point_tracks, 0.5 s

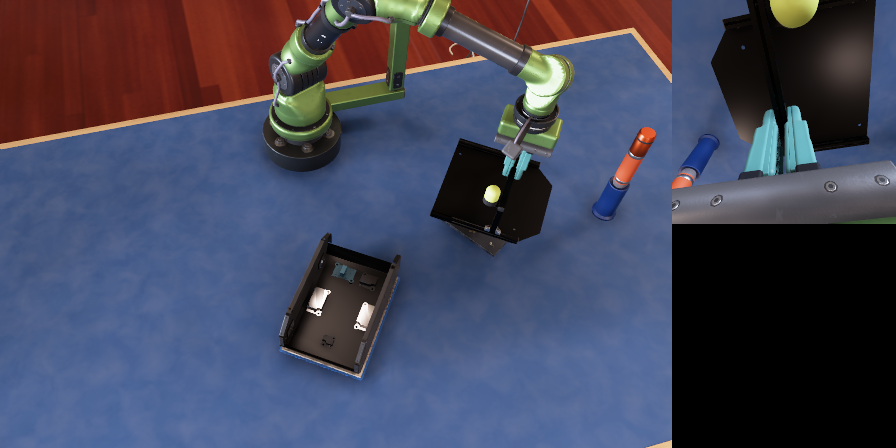R 317 -100 1167, -2 57 82, -93 -32 19, 10. Camera 1086, 0 -57 -82
0: (531.1, 120.0, 1.068)
1: (521.2, 169.6, 1.164)
2: (504.8, 164.5, 1.169)

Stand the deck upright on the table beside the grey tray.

0: (545.0, 107.3, 1.125)
1: (531.4, 153.2, 1.224)
2: (521.2, 154.2, 1.222)
